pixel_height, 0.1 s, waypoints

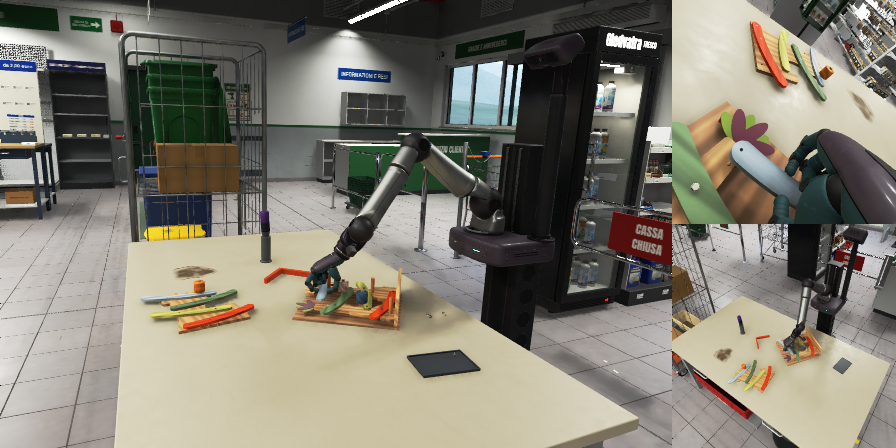R -25 535 1382, 1 100 2, -100 1 4, 12, tips 17 29 106, 17 66 107, 7 45 63, -10 43 56, -22 42 51. Base. Camera 573, 1 22 98, 100 -3 0

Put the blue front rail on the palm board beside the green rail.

R322293038500500500488t502510496i502490495m500499501r500500500l501498502 B500499500
